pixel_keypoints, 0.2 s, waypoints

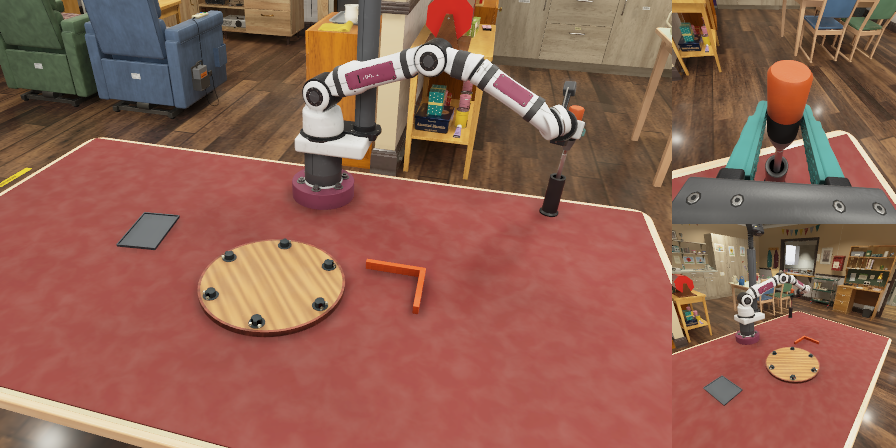R 571 -227 1280, 53 -9 84, 82 32 -48, 35. Camera 724, 1 -84 -54

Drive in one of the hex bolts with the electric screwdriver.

R726335483725338483745345486
